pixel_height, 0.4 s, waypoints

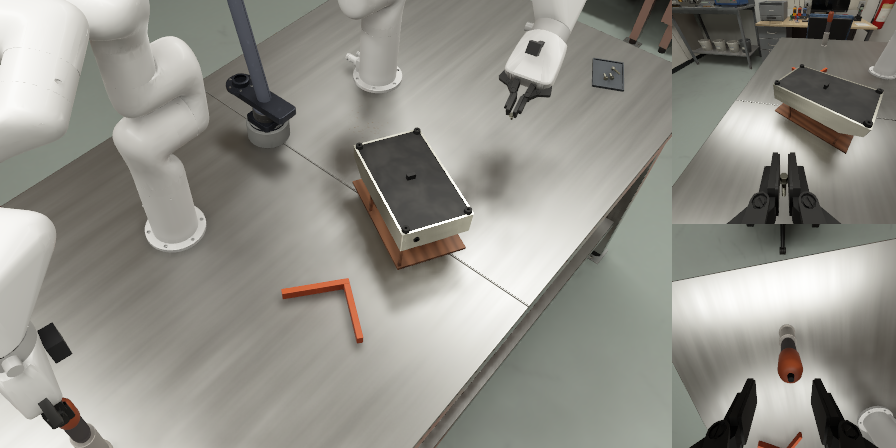R -381 819 351, 0 100 0, -63 0 78, 55. L 372 883 1012, -44 51 -74, -86 1 52, 8. Camera 1065, 0 79 62, 100 0 0

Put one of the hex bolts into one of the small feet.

R048396246 L485103191479547522492
